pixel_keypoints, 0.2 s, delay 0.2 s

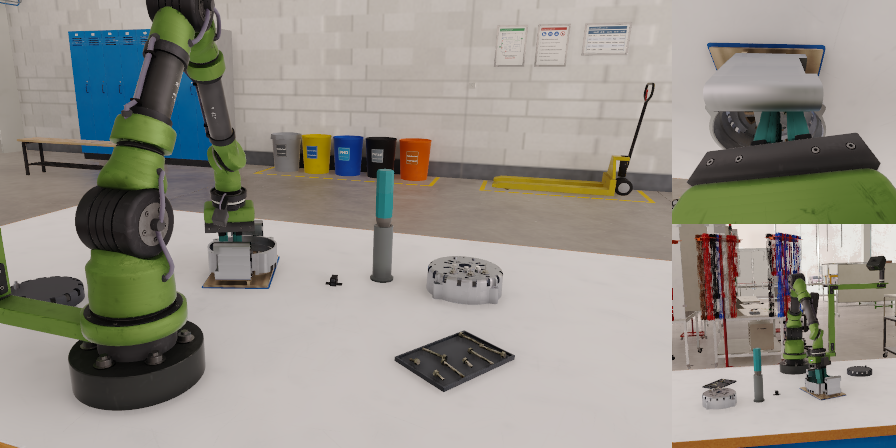R -213 74 1050, -4 92 40, -98 4 -20, 14. Camera 383, 1 -97 -26

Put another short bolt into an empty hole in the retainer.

R392455495410537497380539492
